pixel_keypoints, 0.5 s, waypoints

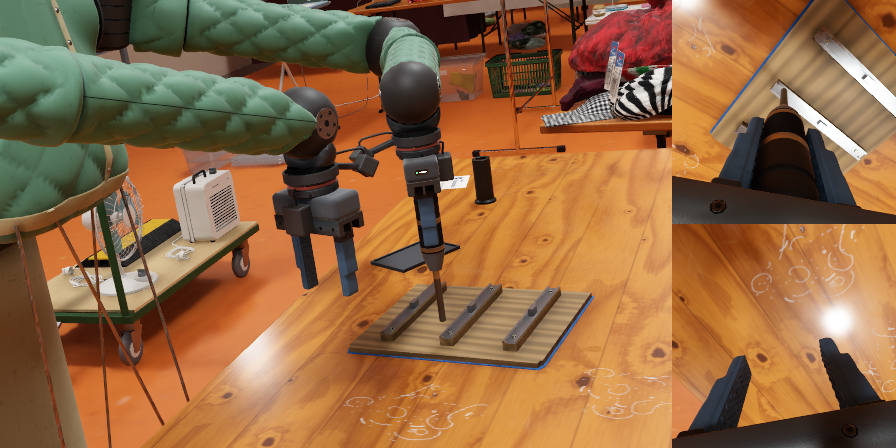R -9 74 1279, 16 95 29, 73 8 -68, 60. L 137 12 1462, 16 94 29, 4 -30 95, 35. Camera 635, -15 -95 -29

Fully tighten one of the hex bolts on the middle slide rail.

R477451500 L585398501595513490596519512
